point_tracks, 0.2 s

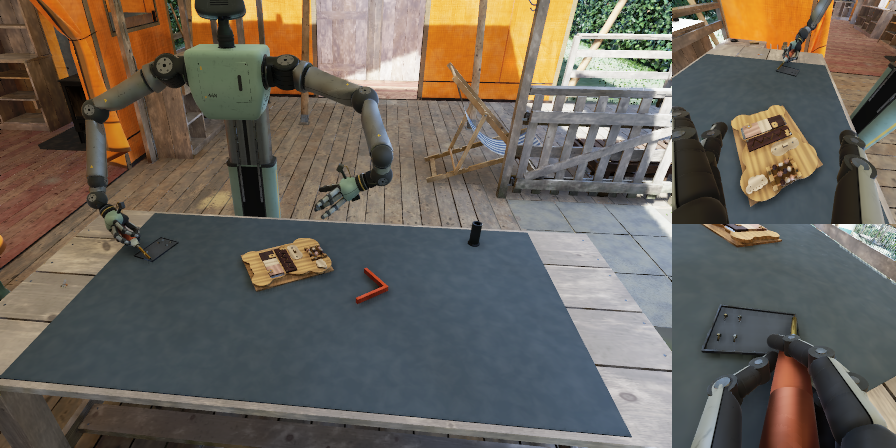R -811 62 1722, 71 69 -15, -40 22 -89, 25, tips 0 -13 143, 23 -9 143, 0 30 147, -23 -2 145. L -54 -91 1538, -90 33 28, 8 -51 86, 126, tips 0 76 145, 23 -102 130, 0 -74 147, -23 -102 129. Base. Camera 987, 0 -86 -52
0: (113.8, 217.9, 1.739)
1: (137.4, 237.0, 1.742)
2: (128.2, 239.8, 1.701)
3: (0.000, -0.013, 0.143)
4: (0.023, -0.009, 0.143)
5: (0.000, 0.030, 0.147)
6: (-0.023, -0.002, 0.145)
10: (350.4, 185.7, 1.505)
11: (321.9, 188.5, 1.601)
12: (317.6, 207.3, 1.476)
13: (0.000, 0.076, 0.145)
14: (0.023, -0.102, 0.130)
15: (0.000, -0.074, 0.147)
16: (-0.023, -0.102, 0.129)
base: (0.000, 0.000, 0.000)

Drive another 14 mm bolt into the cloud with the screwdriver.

0: (113.7, 218.0, 1.737)
1: (136.4, 236.8, 1.732)
2: (129.9, 239.6, 1.708)
3: (0.000, 0.010, 0.131)
4: (0.023, -0.008, 0.143)
5: (0.000, -0.003, 0.135)
6: (-0.023, -0.005, 0.144)
10: (350.4, 185.8, 1.505)
11: (321.9, 188.5, 1.600)
12: (317.6, 207.4, 1.475)
14: (0.023, -0.103, 0.128)
